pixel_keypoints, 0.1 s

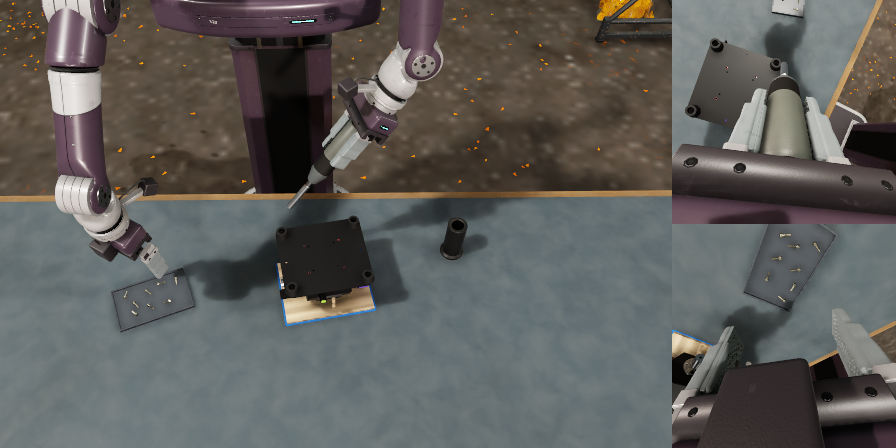R -357 59 1135, 9 47 88, -86 -40 30, 94. L 0 -125 1098, -58 62 52, -32 -77 56, 36. Base. Camera 1101, -1 -59 -81

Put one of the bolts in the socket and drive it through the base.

R276501500 L532331521484387511491415516 B500500500
